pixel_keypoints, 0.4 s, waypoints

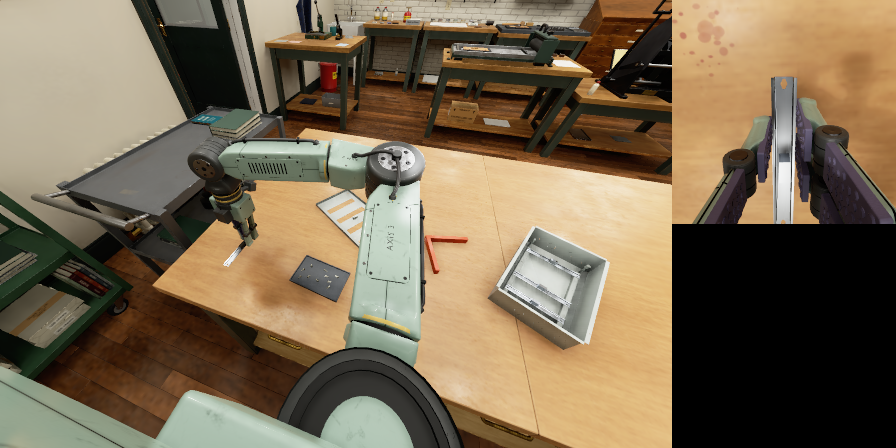R -254 33 641, 0 67 74, 93 28 -25, 15. Base. Head 17 47. Camera 1337, 0 -68 -73

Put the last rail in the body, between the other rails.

R434469481441512487445520477 B500500500
